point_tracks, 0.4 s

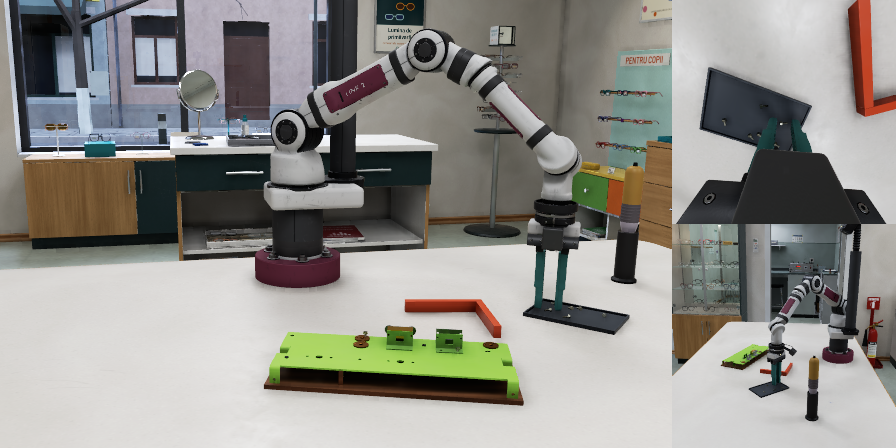R 360 131 1170, -1 98 20, -94 -8 33, 20. Camera 385, 1 -98 -20
0: (552.8, 231.3, 1.146)
1: (560.0, 301.9, 1.164)
2: (535.1, 299.1, 1.177)

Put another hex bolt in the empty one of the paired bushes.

0: (558.1, 224.1, 1.139)
1: (564.0, 295.9, 1.153)
2: (539.7, 291.6, 1.173)
